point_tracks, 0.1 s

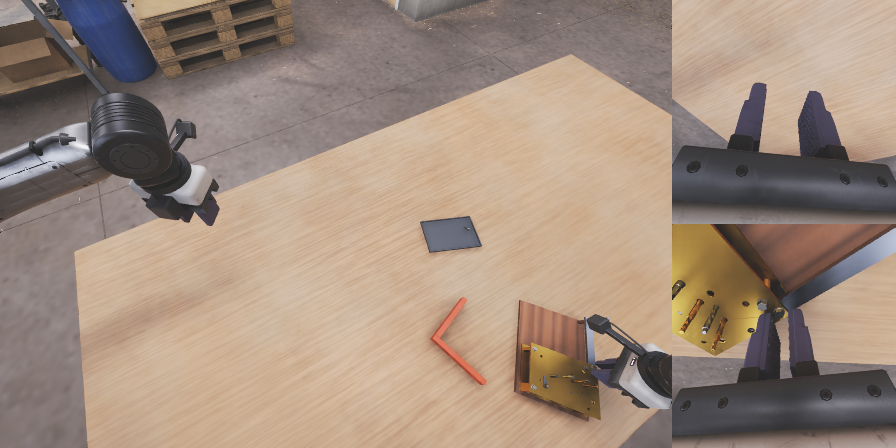R 554 306 535, 3 49 87, 72 -61 32, 12. L -240 -21 462, -1 47 89, 99 14 -7, 32. Base. Head 2 62. Camera 673, 0 -47 -88
0: (670.3, 373.4, 0.431)
1: (603.8, 379.5, 0.530)
2: (609.9, 366.9, 0.540)
10: (158.3, 166.1, 0.356)
11: (212.7, 212.9, 0.461)
12: (184.4, 208.8, 0.464)
base: (0.000, 0.000, 0.000)
head: (0.035, 1.083)

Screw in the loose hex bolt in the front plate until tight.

0: (670.3, 372.9, 0.431)
1: (605.2, 379.7, 0.530)
2: (608.7, 365.3, 0.542)
10: (158.2, 166.0, 0.356)
11: (212.5, 212.9, 0.460)
12: (184.3, 208.8, 0.464)
head: (0.032, 1.082)
